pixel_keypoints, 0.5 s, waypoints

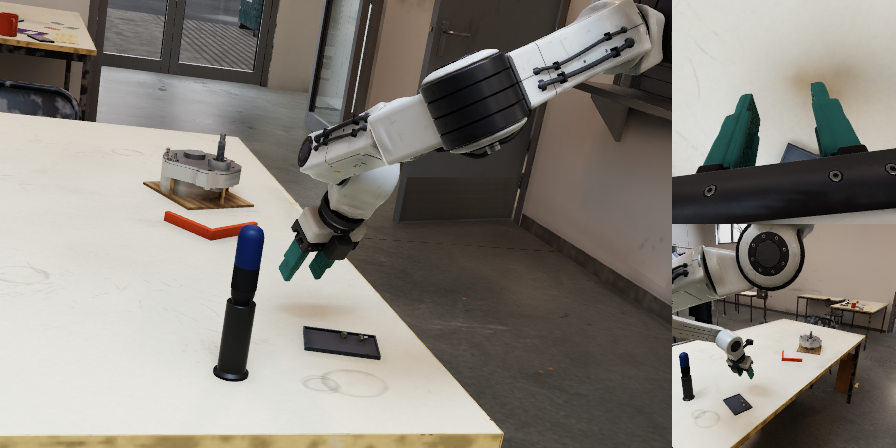R -53 70 1458, -44 64 62, 81 -2 59, 46. Base. Camera 553, 17 -95 -27

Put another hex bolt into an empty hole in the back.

R511557450475598486518607465 B500500500
